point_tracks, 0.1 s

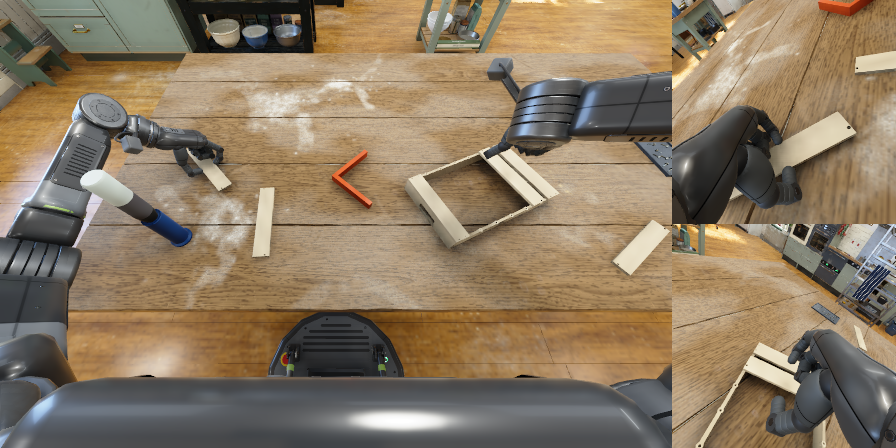R 371 -170 495, 4 17 98, 89 -44 4, 30, tips 16 16 107, 16 78 108, 6 44 74, -10 40 66, -21 39 59. L -349 -153 623, 13 56 82, -76 59 -28, 20, tips 18 -22 107, 17 -70 108, 6 -45 63, -10 -43 56, -22 -42 51. Base. Head 0 53. Camera 1247, 0 -46 -89
0: (552.4, 109.9, 0.377)
1: (493.1, 151.1, 0.494)
2: (512.7, 141.4, 0.496)
3: (0.016, 0.016, 0.107)
4: (0.016, 0.078, 0.108)
5: (0.006, 0.044, 0.074)
6: (-0.010, 0.040, 0.066)
7: (-0.021, 0.039, 0.059)
10: (179.2, 129.1, 0.525)
11: (202.7, 171.8, 0.617)
12: (215.9, 164.3, 0.629)
13: (0.018, -0.022, 0.107)
14: (0.017, -0.070, 0.108)
15: (0.006, -0.045, 0.063)
16: (-0.010, -0.043, 0.056)
17: (-0.022, -0.042, 0.051)
base: (0.000, 0.000, 0.000)
head: (0.001, 0.931)

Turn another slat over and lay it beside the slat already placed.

0: (552.6, 110.0, 0.377)
1: (493.2, 151.1, 0.494)
2: (512.8, 141.4, 0.496)
5: (0.006, 0.044, 0.073)
6: (-0.010, 0.040, 0.065)
7: (-0.022, 0.040, 0.059)
10: (175.1, 123.1, 0.511)
11: (202.4, 166.3, 0.606)
12: (210.8, 161.6, 0.613)
13: (0.017, -0.029, 0.105)
14: (0.018, -0.061, 0.105)
17: (-0.021, -0.042, 0.051)
